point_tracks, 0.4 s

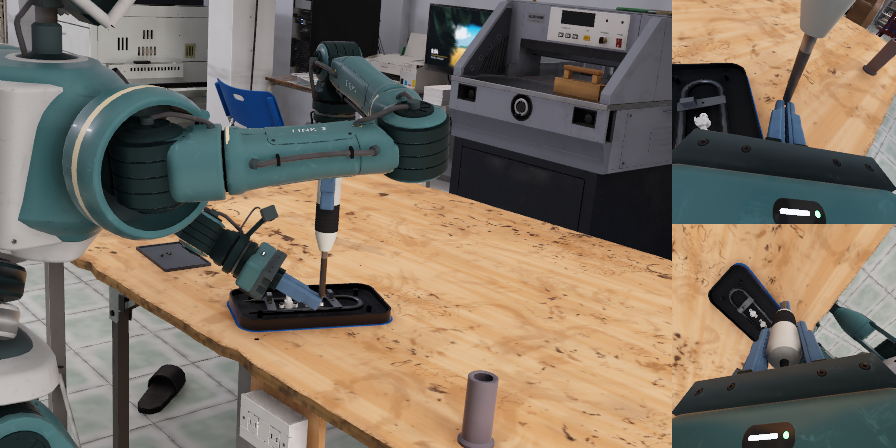R -10 -40 1407, -6 96 29, -13 28 -95, 37. L -36 122 1458, 86 51 1, -15 27 -95, 2. Base. Camera 592, 6 -96 -28
0: (333.3, 120.4, 1.372)
1: (330.8, 192.4, 1.434)
2: (325.7, 201.6, 1.380)
10: (248.2, 260.8, 1.457)
11: (311.2, 301.5, 1.448)
12: (313.5, 296.8, 1.469)
base: (0.000, 0.000, 0.000)

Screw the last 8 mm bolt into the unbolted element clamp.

0: (333.5, 120.6, 1.372)
1: (329.3, 195.4, 1.416)
2: (327.2, 198.6, 1.397)
10: (247.9, 260.6, 1.457)
11: (311.0, 301.2, 1.447)
12: (313.4, 296.4, 1.469)
